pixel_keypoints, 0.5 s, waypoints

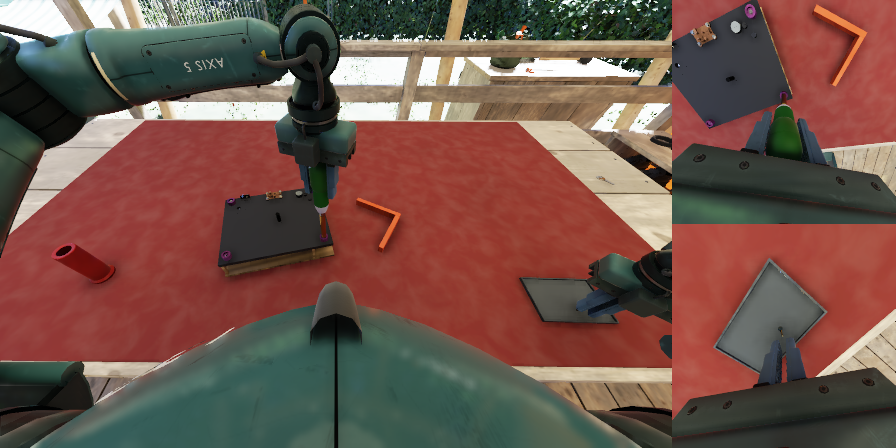R 497 164 438, 0 64 77, 77 49 -41, 8. L -28 -65 409, 1 65 76, 93 27 -24, 34. Base. Head 0 50. Camera 476, 0 -64 -77

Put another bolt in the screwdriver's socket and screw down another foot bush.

R818582500740615503762632497 L477357518488452524478448505 B500500500 E500500
